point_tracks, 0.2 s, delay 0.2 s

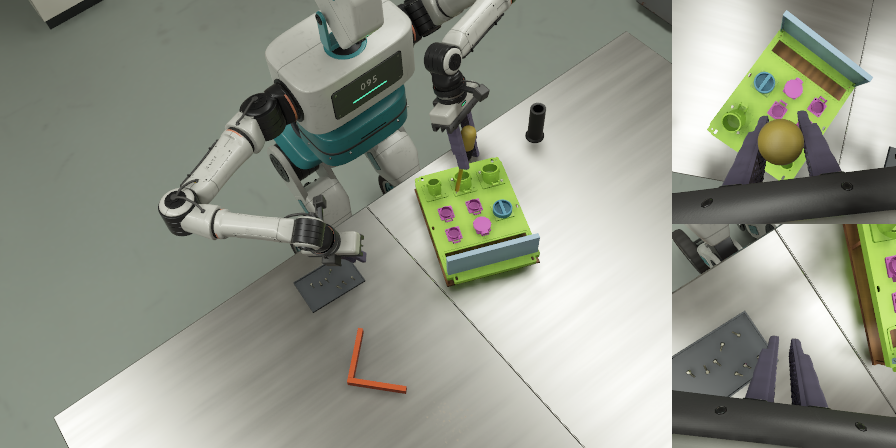R 50 77 1821, 41 22 88, 91 -3 -41, 14. L 297 -149 1749, 31 73 62, -57 66 -49, 35. Base. Camera 1663, -14 -52 -85
0: (335.3, 245.6, 1.715)
1: (349.6, 255.8, 1.828)
2: (363.1, 255.6, 1.814)
10: (456.0, 113.2, 1.676)
11: (461.3, 164.2, 1.736)
12: (473.2, 149.1, 1.763)
base: (0.000, 0.000, 0.000)

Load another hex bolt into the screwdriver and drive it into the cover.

0: (309.6, 251.5, 1.733)
1: (315.2, 277.6, 1.834)
2: (328.5, 271.7, 1.834)
10: (461.0, 112.5, 1.703)
11: (471.9, 158.2, 1.771)
12: (482.7, 145.3, 1.786)
